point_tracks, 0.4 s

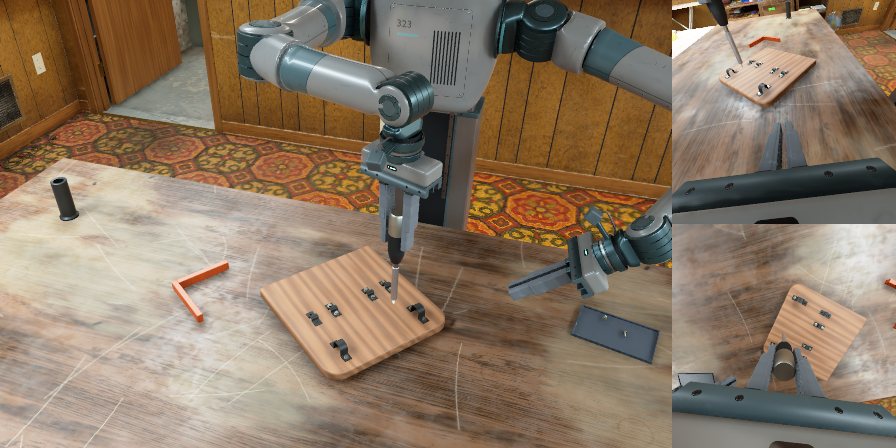R 107 25 1046, 2 82 58, -76 -37 54, 31. L 354 130 1175, -76 40 51, 24 -56 80, 7. Base. Camera 857, -1 -82 -57
0: (399.1, 178.1, 0.977)
1: (408.2, 242.8, 1.032)
2: (384.2, 231.7, 1.060)
10: (574.6, 267.0, 1.114)
11: (515.6, 284.8, 1.186)
12: (515.6, 293.8, 1.164)
base: (0.000, 0.000, 0.000)

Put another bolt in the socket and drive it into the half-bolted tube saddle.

0: (339.9, 200.9, 0.957)
1: (349.9, 264.6, 1.015)
2: (331.3, 254.8, 1.038)
10: (605.9, 271.9, 1.061)
11: (565.4, 297.0, 1.163)
12: (558.9, 304.7, 1.145)
